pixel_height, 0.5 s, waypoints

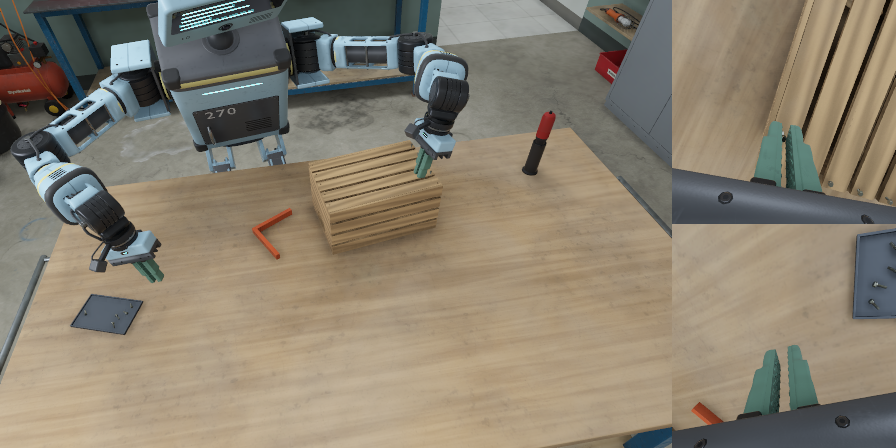R -471 824 623, 25 96 -10, -97 25 3, 10. L 182 715 848, -21 97 -9, -38 0 92, 6. Base. Camera 931, -3 73 69, 100 4 0

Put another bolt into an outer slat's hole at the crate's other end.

R116300071462459513501 L437172195503500491494 B500500500
